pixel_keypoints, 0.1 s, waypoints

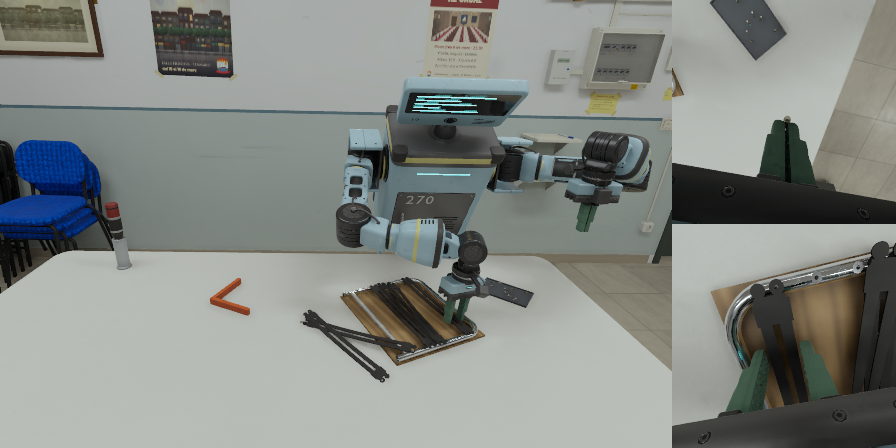R 319 251 1047, -10 92 37, -90 7 -43, 33. L 645 7 1011, -2 92 38, 100 1 3, 2. Base. Camera 654, 2 -92 -38

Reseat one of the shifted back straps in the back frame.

R625576495623632495608637495 L757436500747502500742502500 B499500500
